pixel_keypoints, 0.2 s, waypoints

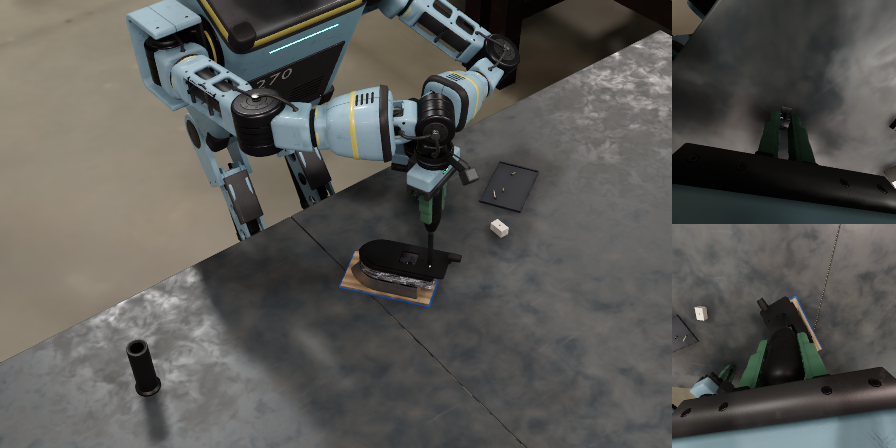R 180 -26 1730, 5 73 68, -57 58 -58, 35. L 183 -70 2082, 4 72 69, 95 19 -25, 12. Base. Camera 2164, -4 -72 -69

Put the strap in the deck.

R596406502597476496592485508 L581390500586454500575450499 B500500500
